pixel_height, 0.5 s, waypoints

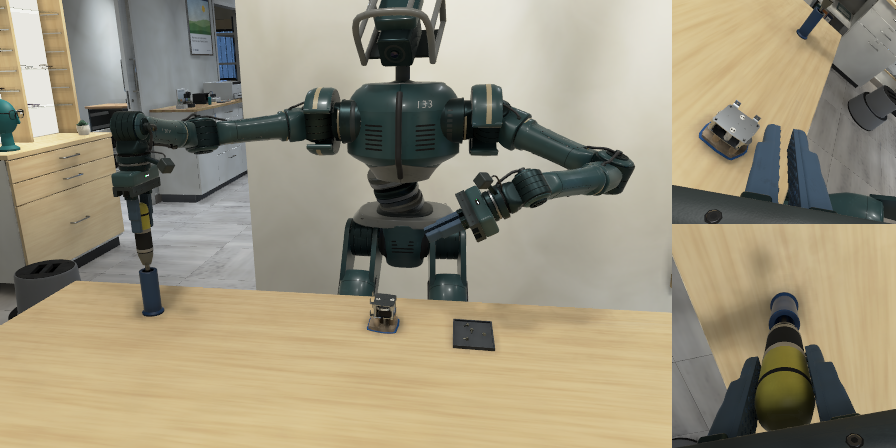R -425 324 1140, 0 100 0, -19 0 -98, 35. L 185 337 1066, -89 44 10, -7 -36 93, 8. Base. Camera 530, -1 28 96, 100 3 0

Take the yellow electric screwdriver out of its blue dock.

R146187287500500501465 L439248163450531475501 B500500500
